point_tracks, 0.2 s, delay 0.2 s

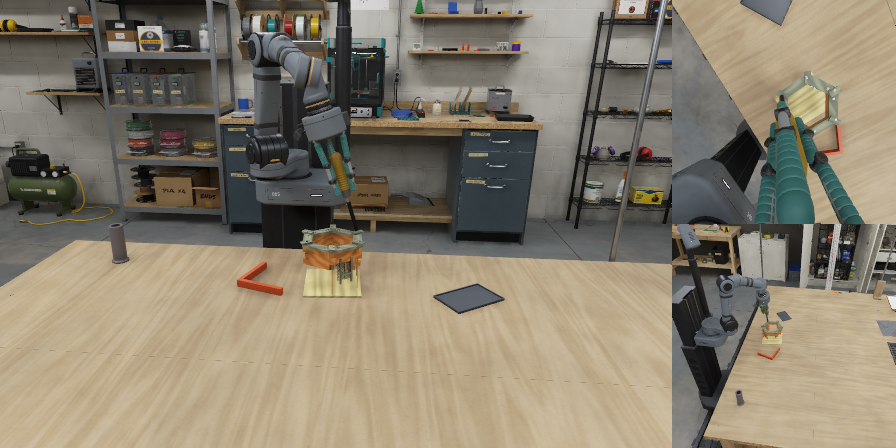R 21 -95 1302, 30 92 27, 13 24 -96, 30. Base. Camera 595, 0 -94 -33
0: (329.1, 141.8, 1.271)
1: (341.9, 184.6, 1.326)
2: (344.7, 187.9, 1.278)
base: (0.000, 0.000, 0.000)

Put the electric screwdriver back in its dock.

0: (315.9, 144.9, 1.277)
1: (335.0, 186.0, 1.325)
2: (336.8, 188.1, 1.286)
